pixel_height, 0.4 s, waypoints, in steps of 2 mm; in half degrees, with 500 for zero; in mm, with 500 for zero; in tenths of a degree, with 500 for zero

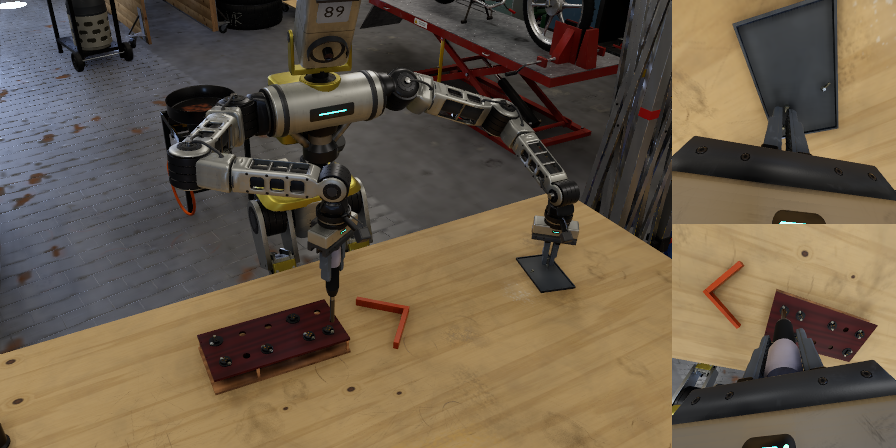R -5 811 1063, -2 100 1, -58 0 -82, 34. L 573 1016 1377, 0 100 1, -97 0 26, 7. Base. Camera 1794, 0 55 84, 100 0 0

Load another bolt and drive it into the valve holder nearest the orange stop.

R331267493500500500490 L547259389499500500502 B500500500
